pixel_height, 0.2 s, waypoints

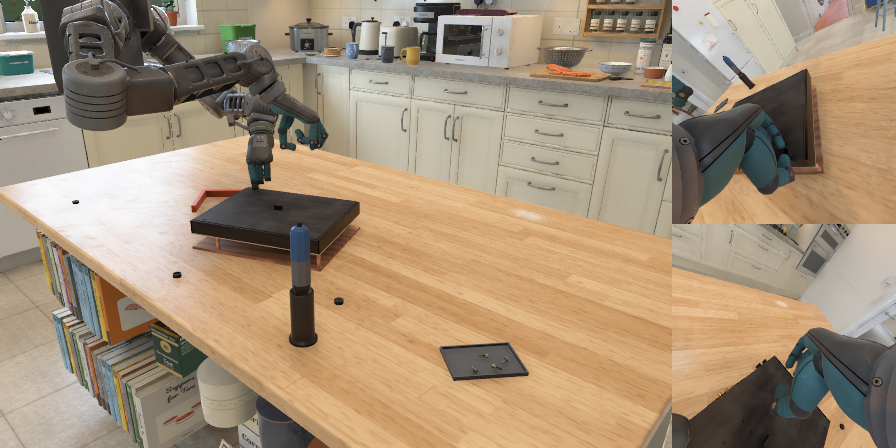R -78 330 1235, 0 100 0, 100 0 -1, 17, tips 17 24 107, 17 69 108, 7 43 74, -10 40 66. L -203 451 1328, 0 100 -4, -7 4 100, 4, tips 17 -33 106, 18 -60 108, 6 -44 64, -11 -43 57. Base. Camera 521, 0 38 92, 100 1 0

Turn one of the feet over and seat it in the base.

R302151192500500500499t500500500i500500500m500500500r500500499 L256188070500500500496t501498498i501505497m500500500r500500500 B500500500
